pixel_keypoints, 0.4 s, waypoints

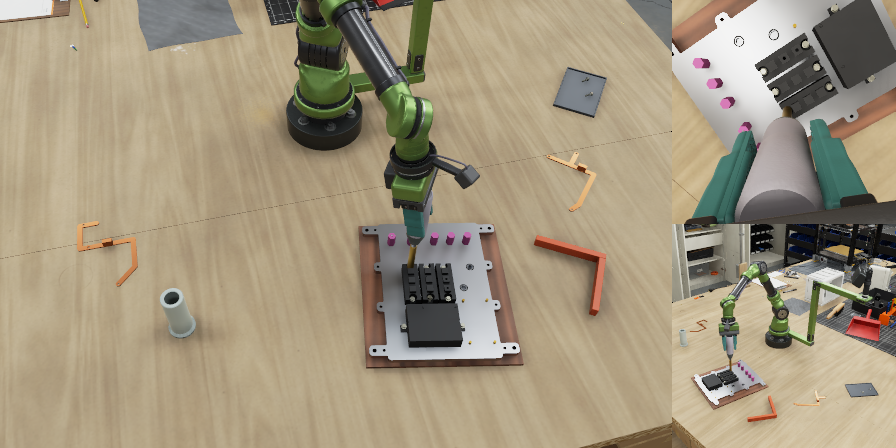R 139 -9 1078, 16 65 74, -34 75 -57, 40. Camera 1033, 0 -61 -79

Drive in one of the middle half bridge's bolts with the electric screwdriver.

R577416502586476500577509505
